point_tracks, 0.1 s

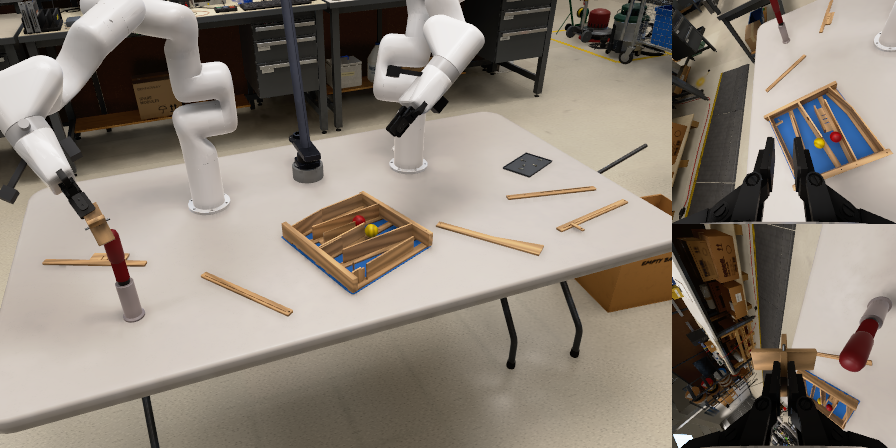R -483 -38 1050, 59 81 2, -32 20 93, 7. L 148 -233 1305, -63 78 1, -25 -22 94, 20. Camera 833, -4 -84 -53
0: (42.2, 151.4, 1.048)
1: (79.4, 201.1, 1.038)
2: (81.0, 204.4, 1.063)
10: (430.1, 84.3, 1.303)
11: (394.9, 123.8, 1.324)
12: (401.0, 124.6, 1.286)

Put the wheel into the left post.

0: (57.1, 135.7, 1.037)
1: (97.5, 185.2, 1.034)
2: (98.4, 187.7, 1.053)
10: (424.6, 91.4, 1.308)
11: (389.7, 130.5, 1.322)
12: (396.4, 131.1, 1.285)
